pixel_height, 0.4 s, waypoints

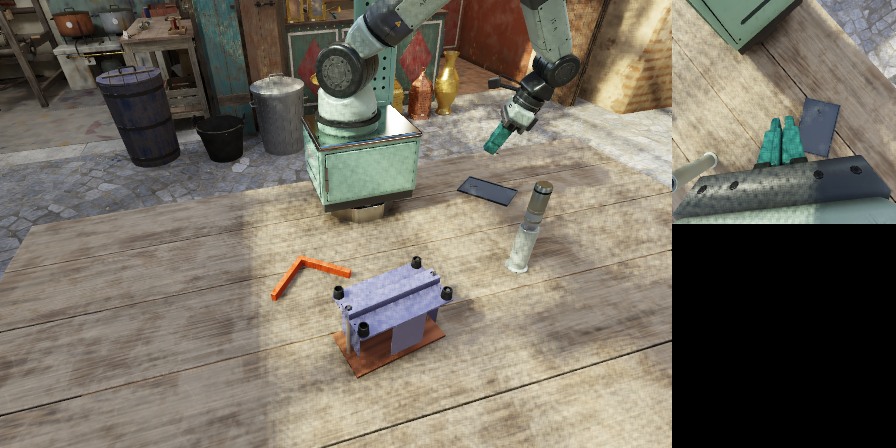R 386 442 900, -40 91 10, 25 0 97, 6. Camera 618, -2 60 80, 100 3 0

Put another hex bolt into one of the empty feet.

R504141222508547517494
